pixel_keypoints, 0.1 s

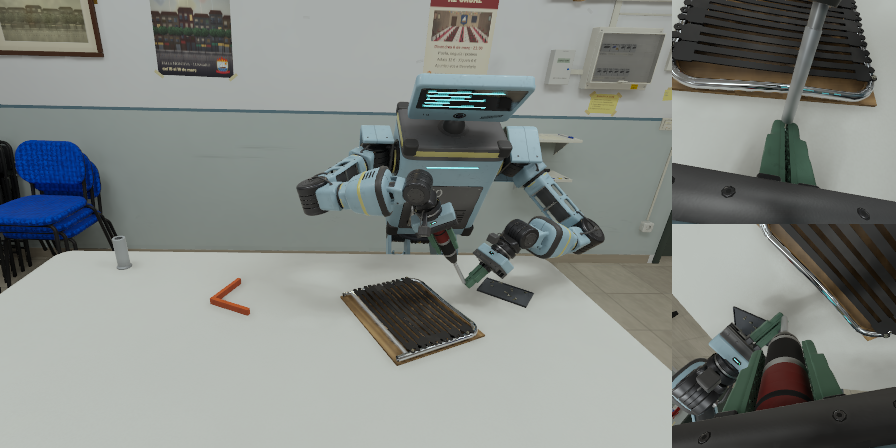R 305 62 1068, 48 74 47, -87 33 37, 37. L 394 174 1149, -71 70 9, -27 -38 88, 2. Base. Camera 654, 2 -92 -38

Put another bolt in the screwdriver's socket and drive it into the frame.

R594481498617524508603538490 L660544500629584497632588503 B500500500
